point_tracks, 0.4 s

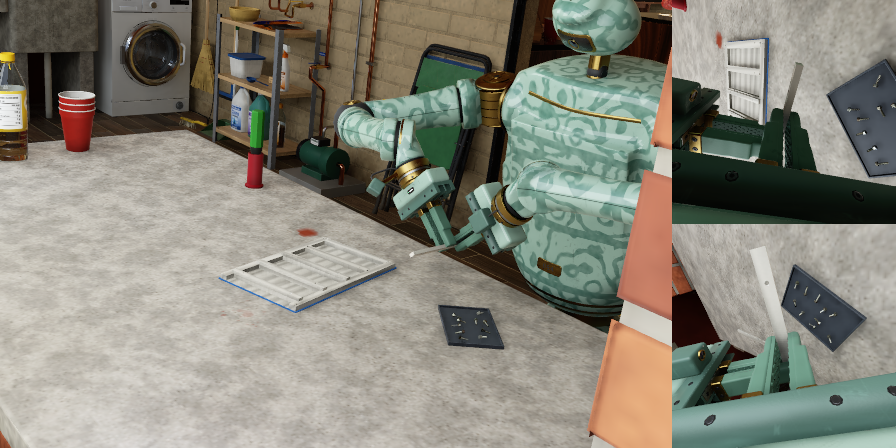R 192 32 1473, 38 89 -26, -49 43 76, 10. L 222 32 1483, -50 44 75, 37 89 -27, 5. Base. Camera 1415, 9 -94 -34
0: (416.7, 181.4, 1.504)
1: (449.5, 237.4, 1.462)
2: (439.2, 244.6, 1.485)
10: (504.4, 210.3, 1.393)
11: (463.2, 247.0, 1.479)
12: (457.4, 234.7, 1.486)
base: (0.000, 0.000, 0.000)

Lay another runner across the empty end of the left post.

0: (416.6, 181.3, 1.504)
1: (447.6, 238.5, 1.465)
2: (440.9, 243.3, 1.480)
10: (504.0, 210.5, 1.394)
11: (465.9, 253.8, 1.477)
12: (454.1, 228.3, 1.490)
